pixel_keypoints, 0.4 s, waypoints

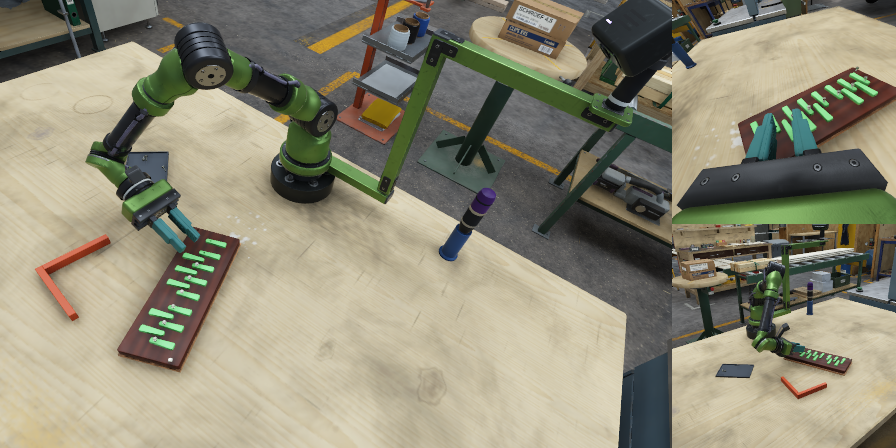R -298 32 750, 68 73 7, -55 57 -62, 25. Camera 1460, 18 -64 -74

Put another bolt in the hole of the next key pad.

R307390493343466542322479548
